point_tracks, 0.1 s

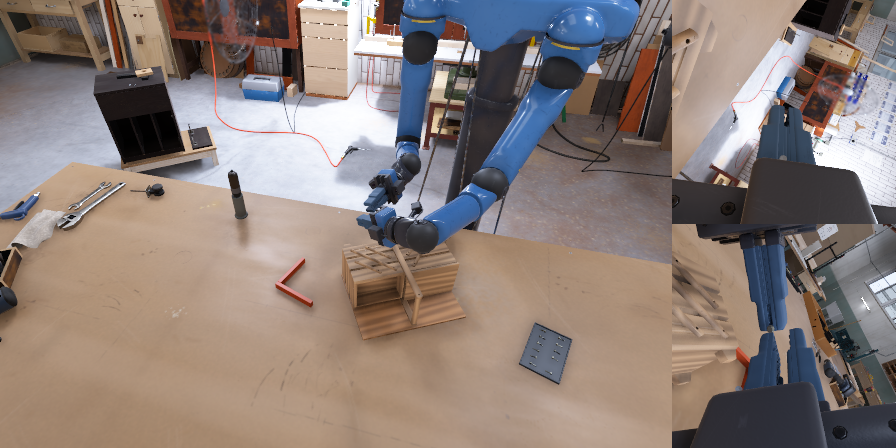R 99 -52 1145, -59 60 -54, -34 -79 -50, 11. L 75 -10 1115, -56 -18 81, -31 -86 -40, 2. Base. Camera 948, -1 -75 -67
0: (391.4, 181.6, 1.210)
1: (371.5, 209.0, 1.153)
2: (368.2, 200.1, 1.137)
10: (391.5, 227.4, 1.017)
11: (361.1, 215.8, 1.110)
12: (363.4, 222.7, 1.119)
base: (0.000, 0.000, 0.000)

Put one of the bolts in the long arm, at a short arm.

0: (391.5, 181.6, 1.210)
1: (371.5, 209.0, 1.153)
2: (368.2, 200.1, 1.137)
10: (386.6, 224.8, 1.032)
11: (357.3, 211.5, 1.123)
12: (359.6, 217.4, 1.132)
